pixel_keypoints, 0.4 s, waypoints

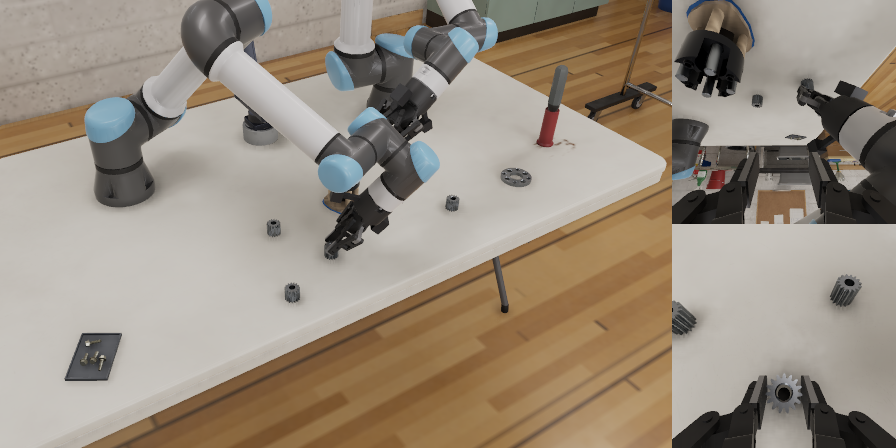R -2 38 1491, -65 61 44, -4 -61 79, 32. L 99 -189 1493, -65 76 6, 54 52 -67, 46. Camera 985, 1 -79 -61

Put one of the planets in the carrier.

R534468496499527499498510493 L578312500552383500535363500
